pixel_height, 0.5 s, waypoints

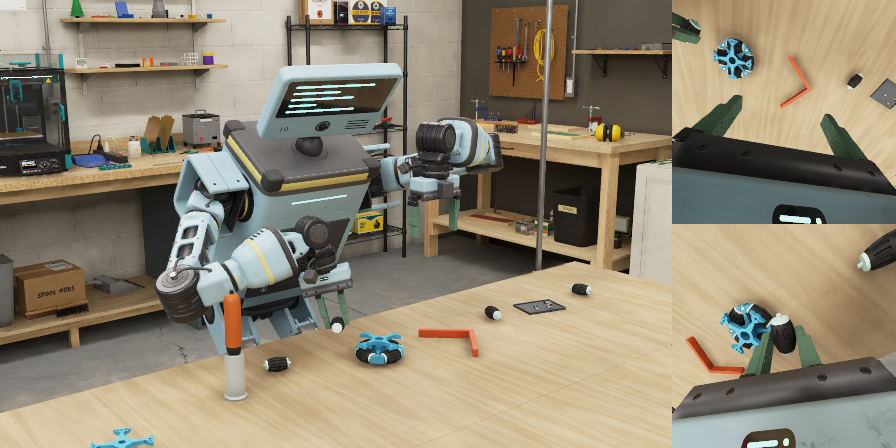R -6 614 1735, 23 97 -2, -97 23 5, 32. L 220 427 1830, 0 100 0, 80 0 60, 110. Base. Camera 707, 0 22 98, 100 1 0

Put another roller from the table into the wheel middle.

R360324079500499501468 L433228280
